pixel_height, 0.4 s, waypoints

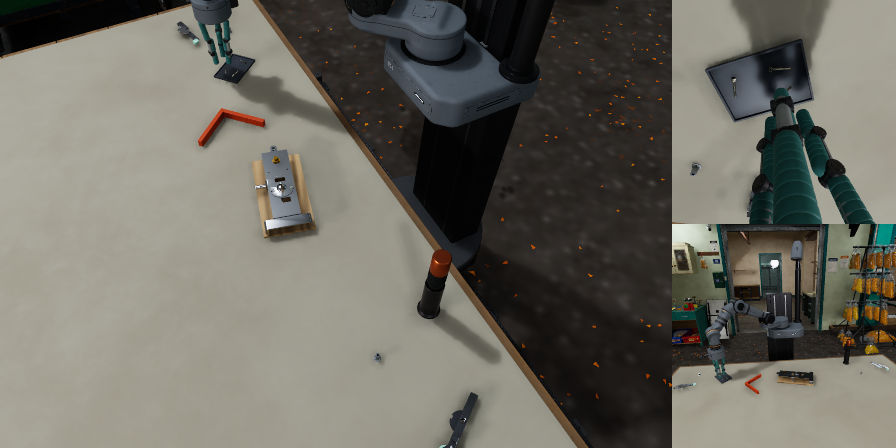R -344 975 1309, -1 100 1, 7 1 -100, 26. Base. Camera 1025, -1 81 59, 100 2 0

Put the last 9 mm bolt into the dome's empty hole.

R224065020512496506487 B500500500
